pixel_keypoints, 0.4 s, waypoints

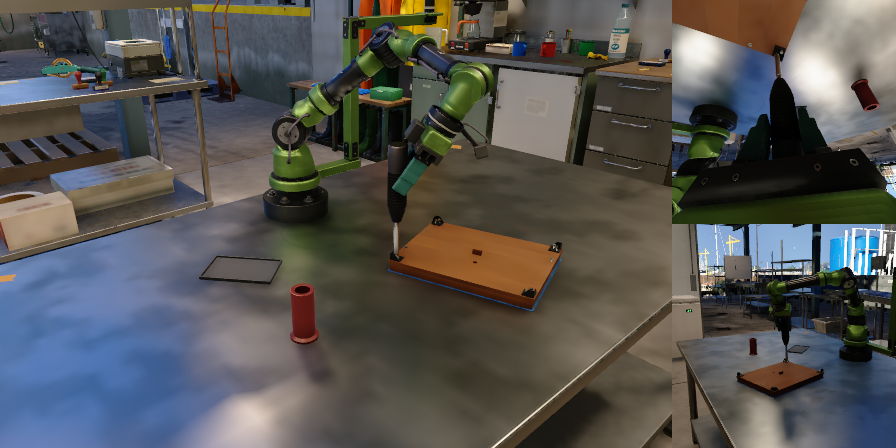R 124 -80 1019, -52 75 41, -4 46 -89, 39. Camera 534, -2 -91 -40

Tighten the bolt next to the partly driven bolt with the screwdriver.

R601360500562429496565444504
